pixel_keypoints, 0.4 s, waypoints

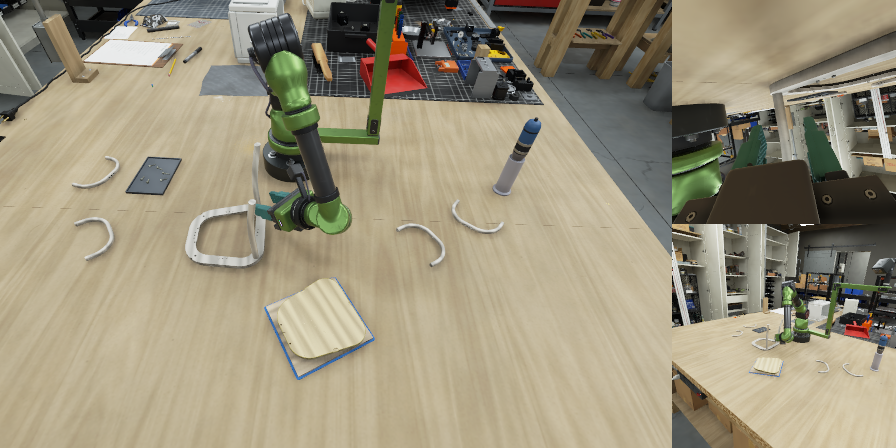R -160 -47 844, -72 -17 67, -63 56 -54, 44. Camera 656, 3 -68 -73

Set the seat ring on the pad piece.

R453473536431453532411473534
